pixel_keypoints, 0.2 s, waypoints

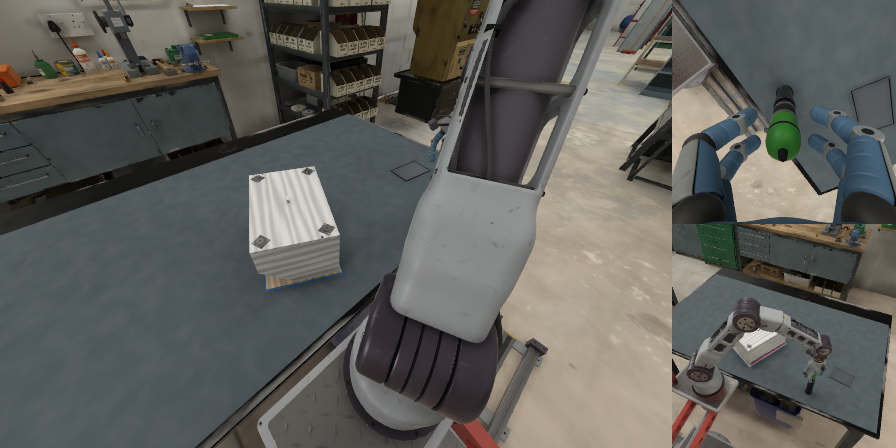R 332 -185 707, -1 71 71, -19 -70 69, 58, tips 19 -37 146, 18 37 146, -18 37 146, -18 -37 146. Base. Camera 569, 0 -70 -72

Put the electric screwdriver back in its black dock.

R628328455619403454603381467t500500501i500501500m500500500r500500500
